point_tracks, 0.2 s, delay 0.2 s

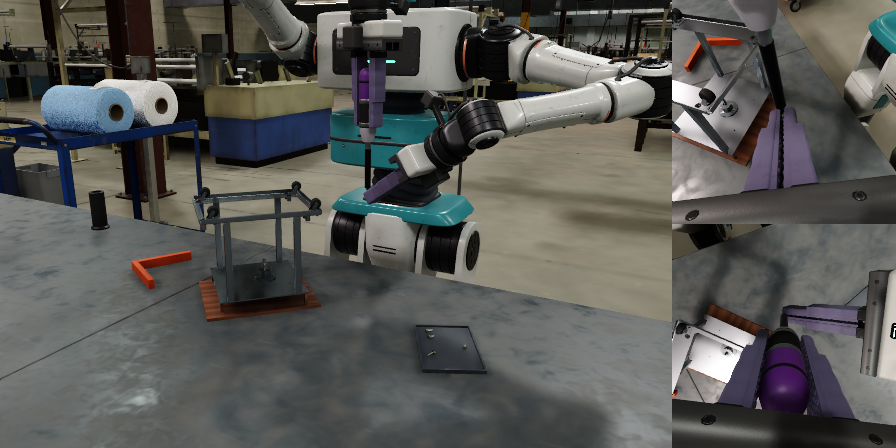R 58 -187 1025, 1 96 29, 57 23 -79, 33. L 69 -53 1056, -59 38 71, 70 -21 69, 2. Base. Camera 459, 0 -96 -29
0: (367.5, 48.7, 0.990)
1: (358.3, 117.4, 1.046)
2: (376.3, 120.0, 1.004)
10: (417.3, 164.7, 0.971)
11: (376.4, 193.4, 1.064)
12: (368.6, 195.4, 1.049)
base: (0.000, 0.000, 0.000)

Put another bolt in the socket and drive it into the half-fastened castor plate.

0: (368.4, 49.1, 0.993)
1: (367.7, 117.6, 1.047)
2: (367.5, 120.2, 1.006)
10: (417.3, 164.1, 0.970)
11: (376.0, 192.9, 1.063)
12: (369.0, 194.8, 1.049)
